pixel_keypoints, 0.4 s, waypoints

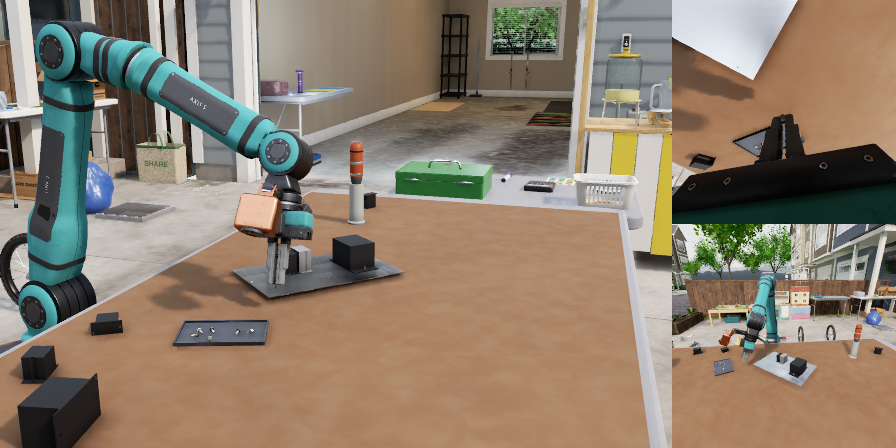R -108 97 1288, -8 99 -10, 97 5 -22, 6. Camera 475, 0 -97 -25

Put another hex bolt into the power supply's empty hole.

R458469528454560558464559564
